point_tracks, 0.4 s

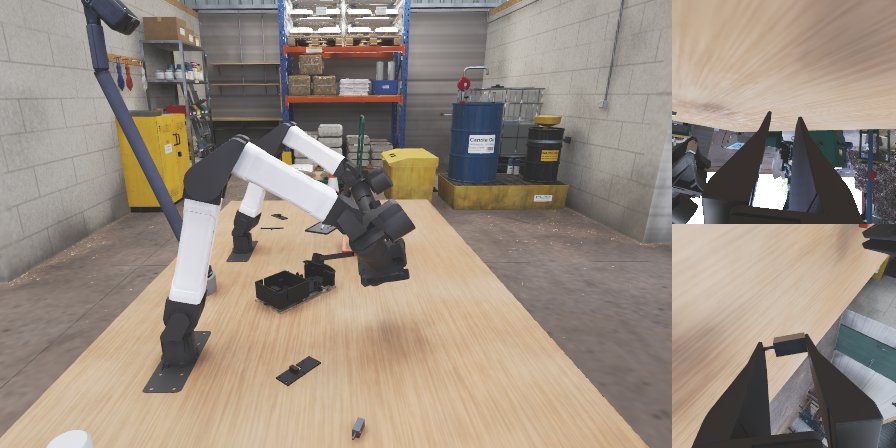R 85 118 951, 39 41 83, -5 -89 46, 37. L 122 74 1230, 33 85 -41, 89 -15 43, 23. Camera 498, -1 -96 -30
0: (353.8, 256.8, 0.852)
1: (373.5, 286.7, 0.938)
2: (371.1, 263.0, 0.964)
10: (361.7, 214.0, 1.278)
11: (382.5, 247.0, 1.239)
12: (370.0, 249.5, 1.221)

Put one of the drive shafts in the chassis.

0: (347.4, 254.2, 0.859)
1: (372.0, 268.9, 0.959)
2: (360.4, 248.5, 0.978)
10: (363.6, 217.6, 1.251)
11: (385.5, 245.9, 1.180)
12: (371.1, 250.8, 1.176)
